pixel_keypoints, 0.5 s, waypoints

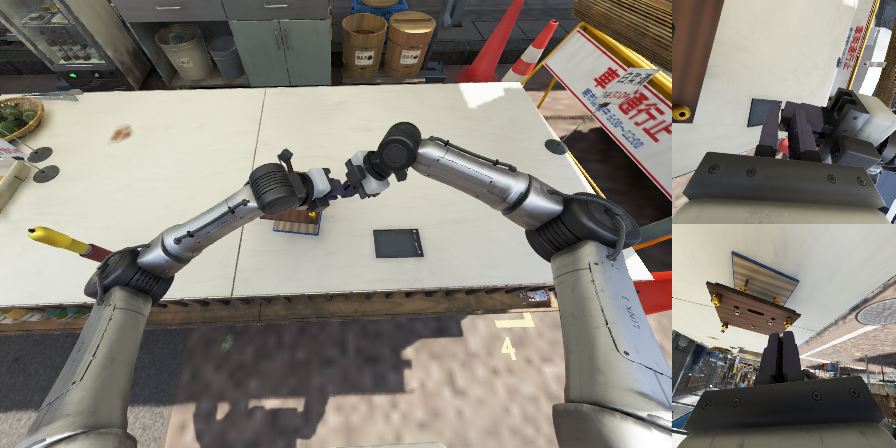R 30 -82 562, -54 38 75, 39 90 -19, 4. L -3 -83 546, 64 -11 76, 66 -41 -63, 15. Base. Head -2 63. Camera 668, 0 -45 -89

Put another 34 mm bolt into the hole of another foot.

R543408500509445498512454501 L460448499502444505494452494
